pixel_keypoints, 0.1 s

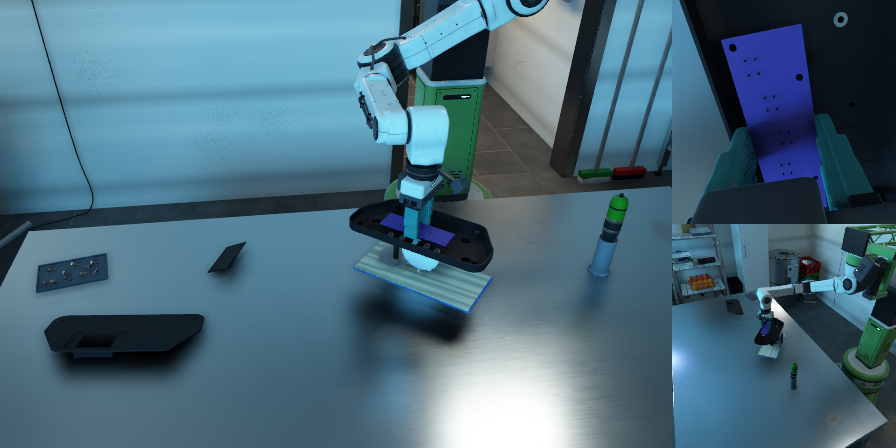R 169 4 1258, -1 83 55, 54 -46 70, 46. Base. Camera 844, 0 -84 -55

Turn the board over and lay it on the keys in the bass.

R585432505573518506586498502 B500500500
